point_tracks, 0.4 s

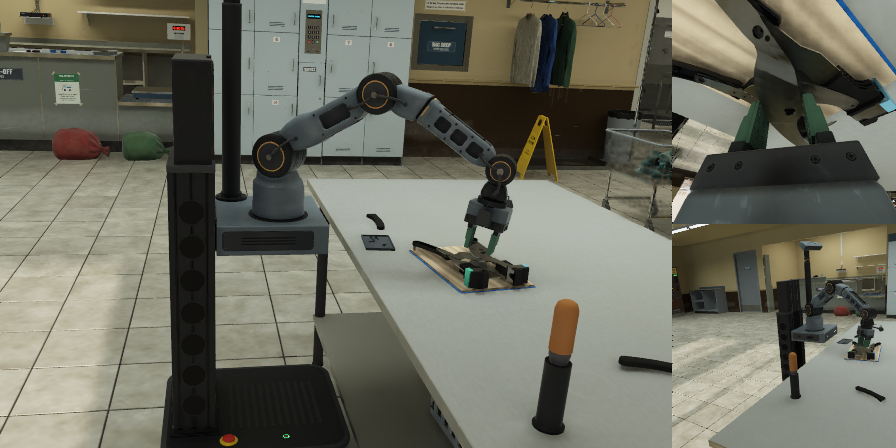R 345 51 1595, -21 94 26, 87 30 -39, 44. Base. Camera 567, 5 -96 -29
0: (492.4, 196.7, 1.564)
1: (466.2, 240.2, 1.608)
2: (491.8, 248.6, 1.583)
base: (0.000, 0.000, 0.000)

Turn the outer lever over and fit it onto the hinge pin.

0: (492.5, 199.8, 1.566)
1: (468.2, 243.9, 1.607)
2: (489.9, 251.0, 1.586)
